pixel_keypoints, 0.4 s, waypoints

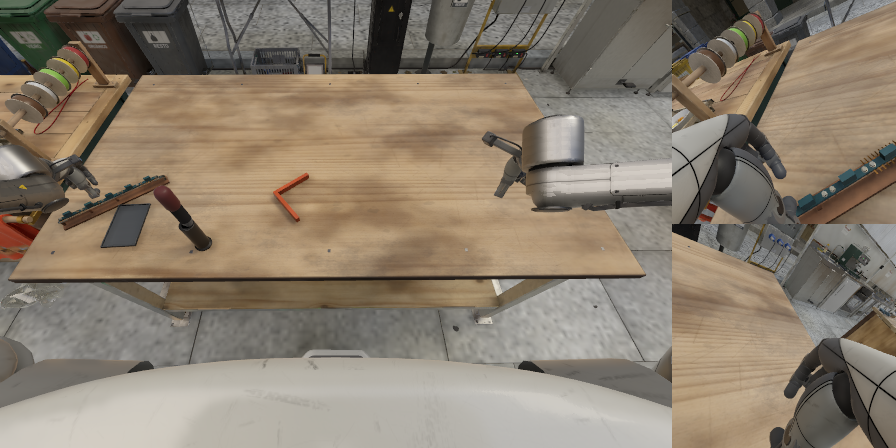R 402 -92 644, 0 53 85, 70 -61 38, 21, tips 15 25 122, 17 77 123, 7 47 80, -11 44 71. L -702 -105 792, 8 47 88, 58 69 -43, 11, tips 17 -32 122, 18 -70 124, 7 -47 80, -11 -44 71. Base. Head 0 58. Camera 691, 0 -53 -85

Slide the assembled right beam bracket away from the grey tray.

R698383500663447502669435498t500500500i500500500m500500499r500500500 L241426562279468552275456556t500501500i499500500m500500501r500500501 B500500500
